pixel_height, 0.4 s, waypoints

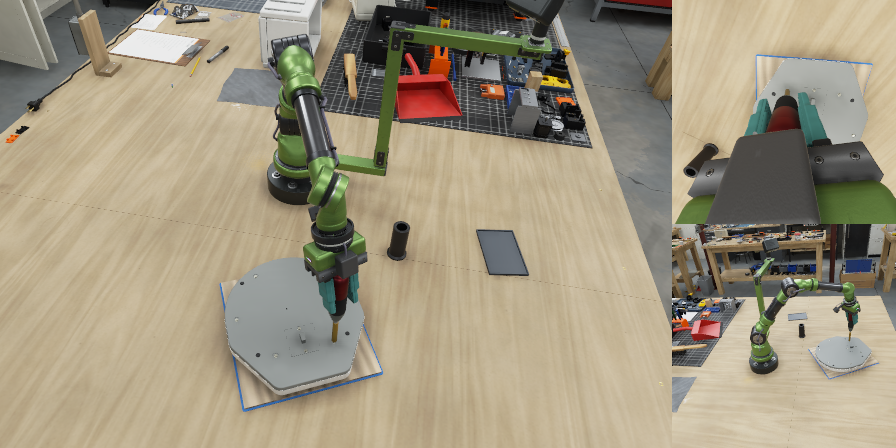R 40 704 525, 14 97 -22, -85 0 -53, 35. Camera 896, 3 70 71, 100 -5 0

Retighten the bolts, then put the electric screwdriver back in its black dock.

R339300185500500500492
